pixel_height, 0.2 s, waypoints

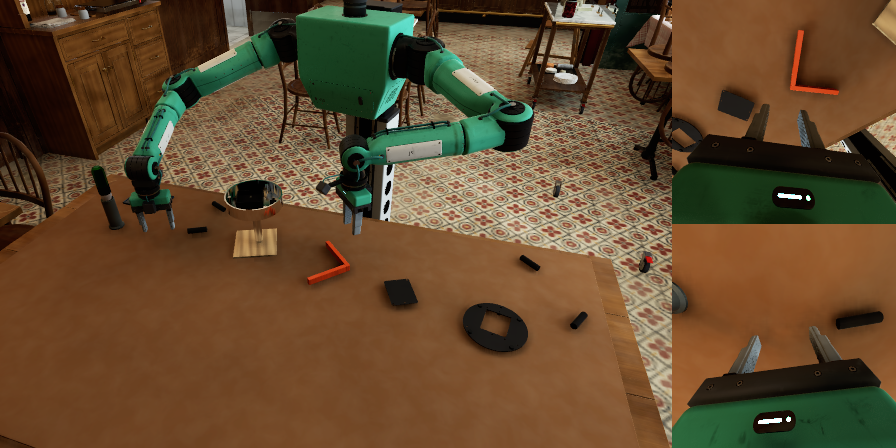R -561 827 1129, 0 100 0, 99 0 17, 72. L 43 684 943, -1 100 0, -42 0 91, 43. Base. Camera 864, 0 59 81, 100 0 0

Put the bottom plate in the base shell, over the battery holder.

R158225038500500500500 L369233167500514499500 B500500500
